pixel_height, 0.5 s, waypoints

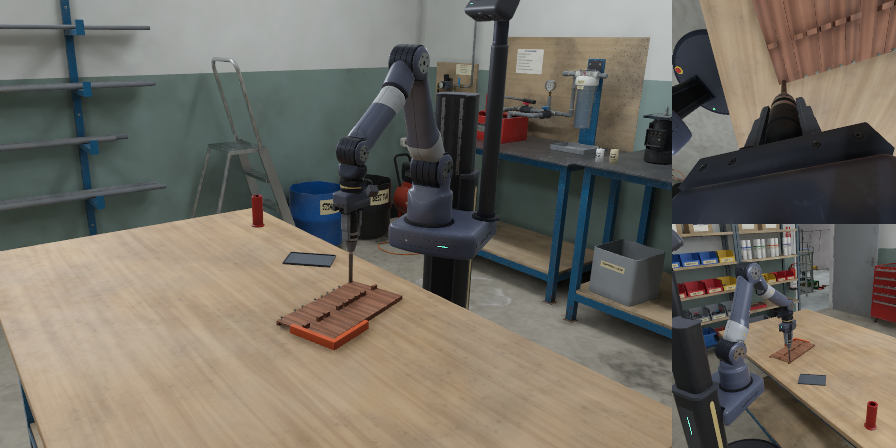R 43 506 1529, -1 100 1, -60 0 -80, 36. Base. Camera 660, 0 30 95, 100 0 0

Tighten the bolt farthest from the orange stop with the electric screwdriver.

R351233152500501499465 B500500500
